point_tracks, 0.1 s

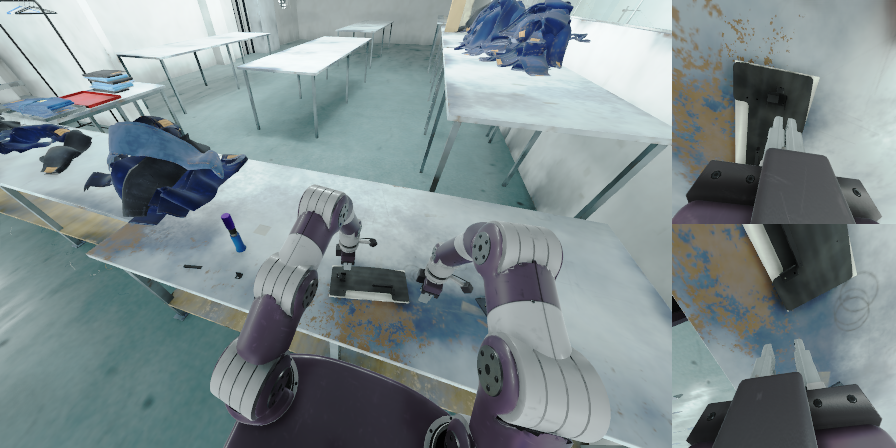R 302 240 767, 0 70 72, 38 -66 65, 30. L 46 165 887, 0 70 71, 9 -71 70, 6. Base. Camera 835, 0 -70 -71
0: (434.3, 274.5, 0.681)
1: (422.3, 299.6, 0.751)
2: (424.2, 287.0, 0.783)
10: (347.7, 245.5, 0.802)
11: (346.7, 261.8, 0.896)
12: (346.4, 267.3, 0.878)
base: (0.000, 0.000, 0.000)

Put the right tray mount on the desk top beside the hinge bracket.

10: (348.0, 242.7, 0.791)
11: (346.9, 259.4, 0.886)
12: (346.5, 265.4, 0.867)
